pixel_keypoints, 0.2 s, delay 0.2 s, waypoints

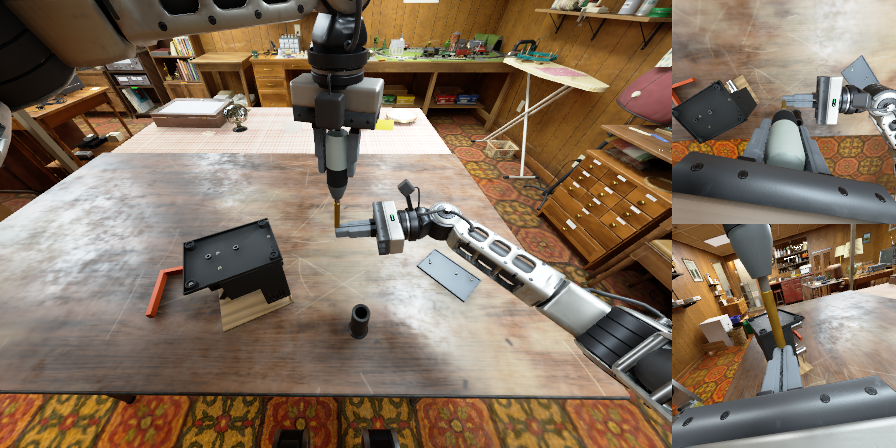R 10 14 476, -99 9 9, 0 -71 70, 1. L 2 -94 364, 0 70 71, 96 19 -19, 37. Base. Head 0 46. Camera 564, 0 -70 -72

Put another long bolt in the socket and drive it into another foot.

R561500498504512503504504494 L502286501515413515487412487 B500500500
